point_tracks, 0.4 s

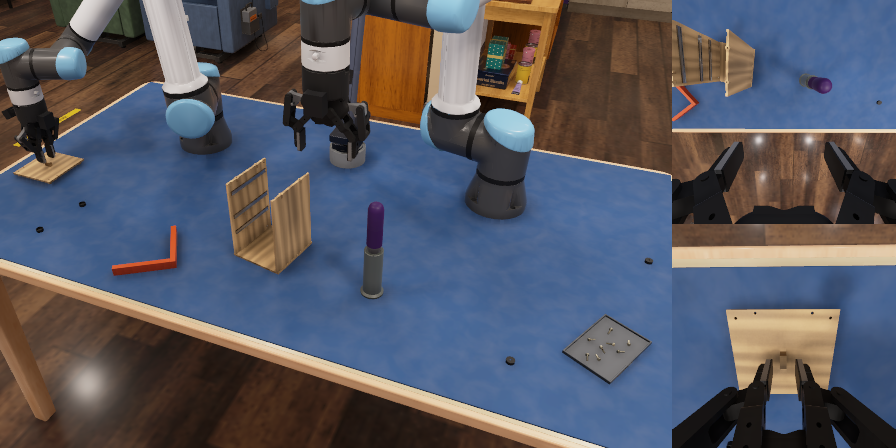R -778 -193 1593, 0 81 59, 38 -55 75, 26. L -17 -130 1015, -1 80 60, 93 22 -29, 85. Camera 845, 0 -81 -59
0: (30.4, 109.4, 1.522)
1: (37.4, 154.6, 1.576)
2: (50.2, 146.8, 1.610)
10: (324.7, 80.3, 0.944)
11: (354.1, 152.8, 1.000)
12: (296.9, 141.3, 1.031)

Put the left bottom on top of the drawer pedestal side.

0: (31.9, 114.7, 1.530)
1: (38.8, 159.5, 1.584)
2: (51.5, 151.6, 1.619)
10: (324.5, 80.3, 0.944)
11: (354.0, 152.8, 1.000)
12: (296.8, 141.3, 1.031)
